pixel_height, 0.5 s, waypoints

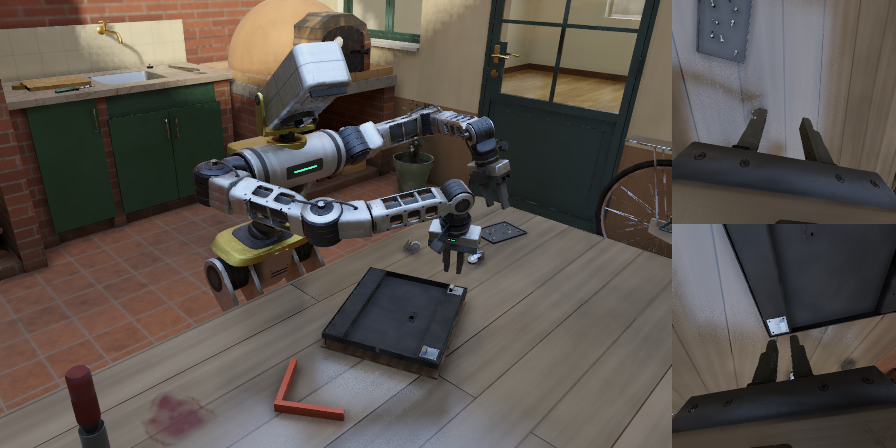R 284 636 1103, 11 96 24, -92 1 39, 18. L 446 570 1340, 32 94 -9, 47 -25 -85, 46. Base. Camera 748, 0 43 90, 100 -1 0

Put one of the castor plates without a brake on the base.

R452266113500500500499 L481238068498439536502 B500500500
